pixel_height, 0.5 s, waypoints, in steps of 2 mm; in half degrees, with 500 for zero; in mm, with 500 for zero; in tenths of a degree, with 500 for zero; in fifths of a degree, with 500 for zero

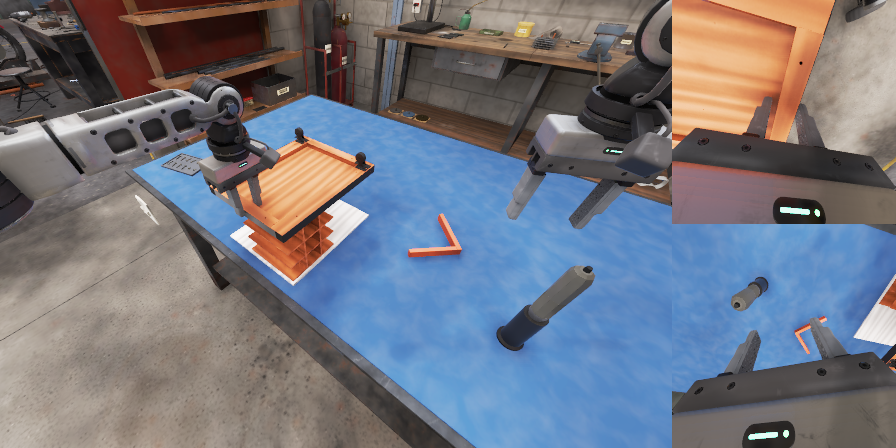R 285 244 265, 0 100 0, -98 0 22, 70. L -183 364 422, 0 100 0, -63 0 -78, 34. Base. Head 0 45. Camera 1293, 0 71 71, 100 0 0

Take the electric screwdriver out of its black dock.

R546212525500500500500 L245197473500500500504 B500500500
